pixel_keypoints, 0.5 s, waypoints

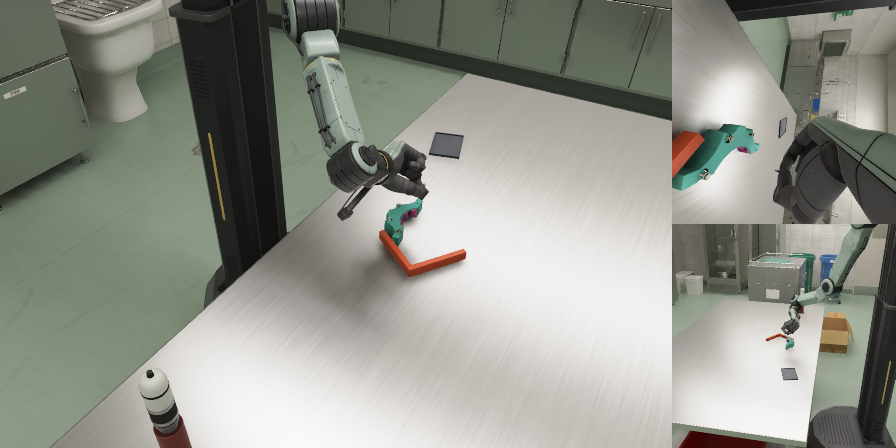R 187 -77 1189, 81 38 45, -12 -64 76, 0, tips 22 48 128, 25 62 131, 8 53 87, -13 49 77. Base. Camera 1542, -1 -78 -63

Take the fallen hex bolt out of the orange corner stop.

R536408552584450520586442519t500501500i500499500m500500500r500500499 B500500500
